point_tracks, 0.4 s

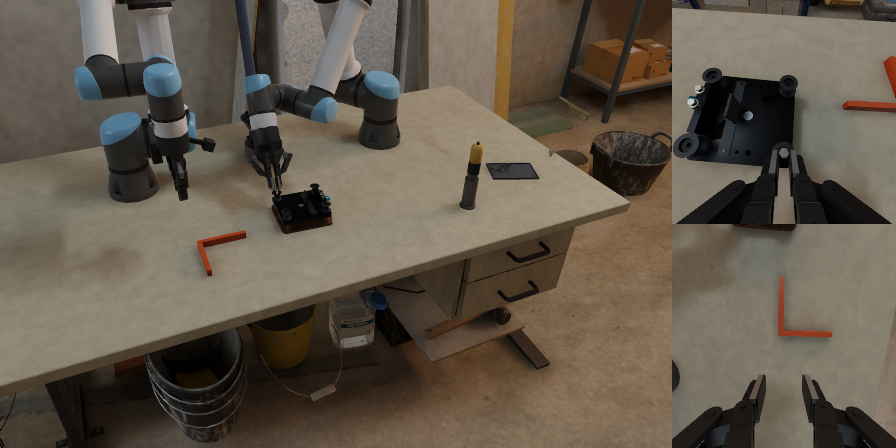R -379 -91 1406, -1 81 59, 40 54 -74, 40. L -175 -122 1645, 17 98 8, -91 19 -37, 10. Camera 1715, 1 -81 -59
0: (172.0, 141.9, 1.336)
1: (177.0, 179.9, 1.428)
2: (182.1, 192.0, 1.384)
10: (265.9, 138.2, 1.635)
11: (268.4, 180.9, 1.639)
12: (278.5, 179.2, 1.651)

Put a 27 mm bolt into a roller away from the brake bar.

10: (265.9, 138.1, 1.635)
11: (265.9, 181.3, 1.636)
12: (281.0, 178.7, 1.653)
